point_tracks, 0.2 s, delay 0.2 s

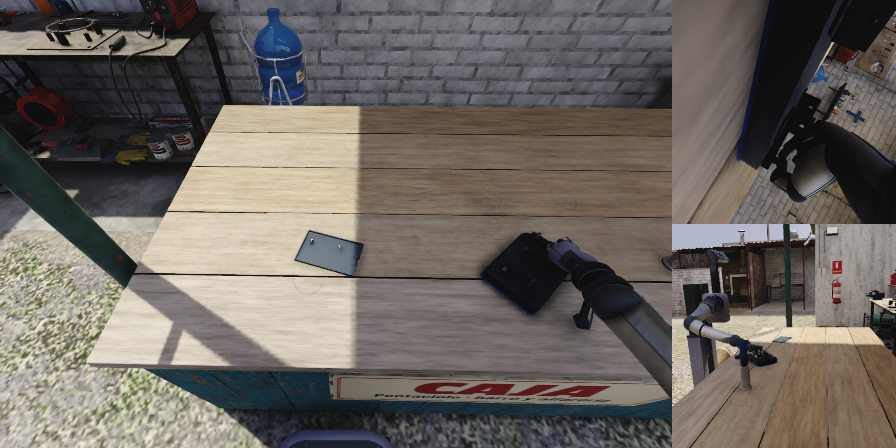R 534 62 669, 70 -15 70, -63 -60 50, 0, tips 13 34 89, 16 46 90, 6 37 56, -9 34 50. Base. Head 0 50. Camera 592, 0 -64 -77
0: (558.3, 263.1, 0.585)
1: (571.1, 252.9, 0.664)
2: (562.2, 247.3, 0.674)
3: (0.013, 0.034, 0.089)
4: (0.016, 0.046, 0.090)
5: (0.006, 0.037, 0.056)
6: (-0.009, 0.034, 0.050)
base: (0.000, 0.000, 0.000)
head: (-0.001, 0.871)

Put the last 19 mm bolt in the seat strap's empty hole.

0: (558.3, 263.2, 0.585)
1: (573.5, 254.5, 0.662)
2: (559.9, 245.9, 0.677)
3: (0.015, 0.023, 0.091)
4: (0.014, 0.054, 0.092)
5: (0.005, 0.036, 0.062)
6: (-0.009, 0.034, 0.055)
